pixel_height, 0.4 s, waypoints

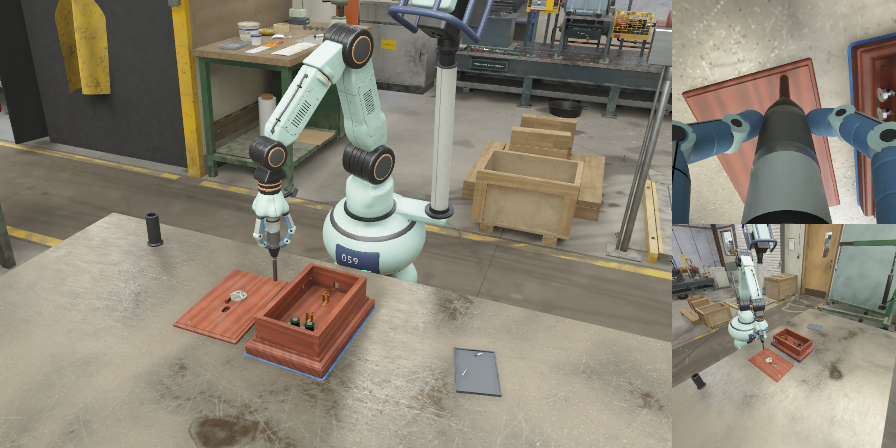R -157 771 1411, 1 100 1, 37 0 -93, 29, tips 0 -24 144, 22 13 145, -17 8 143. Base. Camera 907, 1 45 89, 100 -2 0

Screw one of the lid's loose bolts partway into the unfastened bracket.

R272241134500501500486t501515493i477486486m517491489
